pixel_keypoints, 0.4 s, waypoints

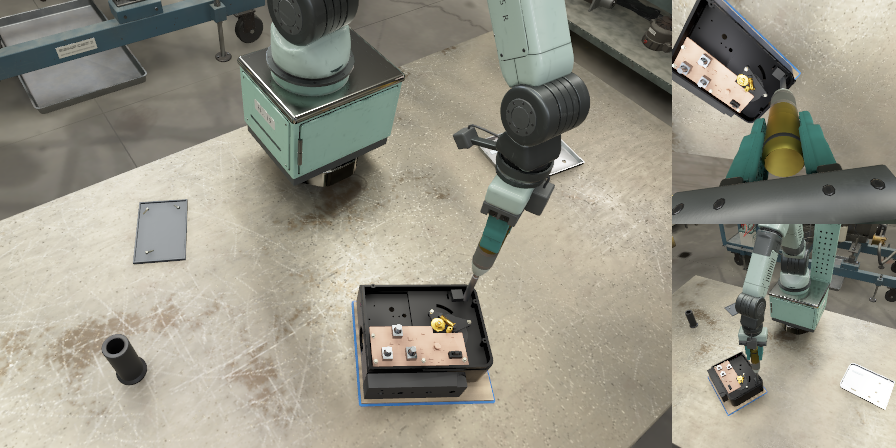R 240 14 747, -1 66 75, 56 -62 55, 33. Camera 829, 8 -60 -80

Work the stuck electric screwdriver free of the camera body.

R675424499653520512658506487
